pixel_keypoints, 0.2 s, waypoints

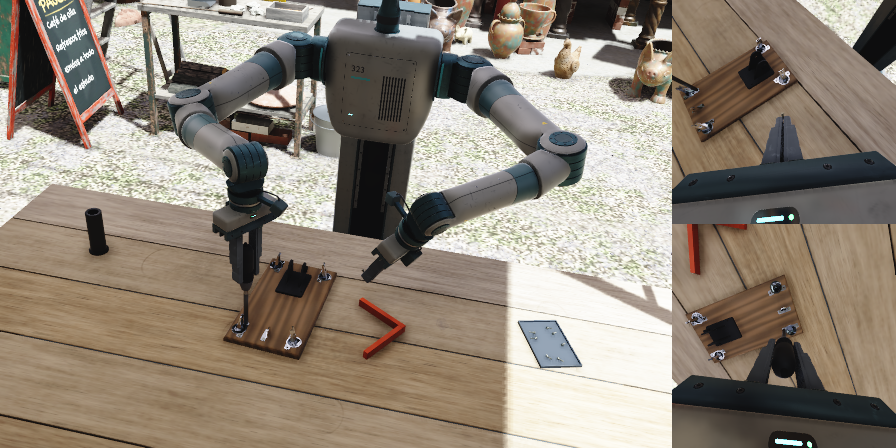R -189 101 1330, -7 83 55, -69 36 -64, 33. L 76 116 1446, -44 53 73, 65 -37 66, 2. Base. Camera 982, 8 -84 -54

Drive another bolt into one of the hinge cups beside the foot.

R409500500417564498402577503 L559535500534572499530576502 B500500500
